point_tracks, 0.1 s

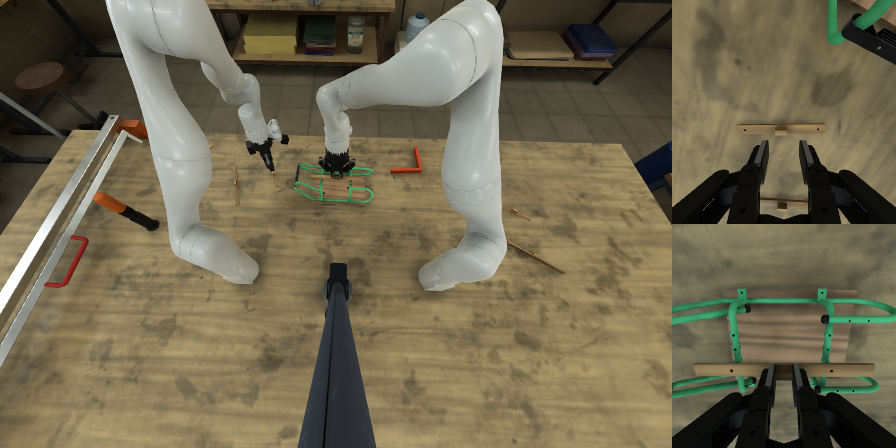R 3 -190 839, 0 41 91, 100 6 -3, 17. L -265 -245 900, 0 41 91, 33 86 -39, 34. Camera 803, 0 -41 -91
0: (336.1, 149.5, 0.729)
1: (331.0, 171.9, 0.839)
2: (340.9, 172.4, 0.838)
10: (259.9, 139.5, 0.790)
11: (270.4, 167.1, 0.889)
12: (267.5, 156.9, 0.910)

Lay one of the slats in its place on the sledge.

0: (336.1, 151.2, 0.736)
1: (331.5, 173.2, 0.846)
2: (340.4, 173.7, 0.845)
10: (259.9, 139.5, 0.790)
11: (270.4, 167.0, 0.889)
12: (267.5, 156.9, 0.910)
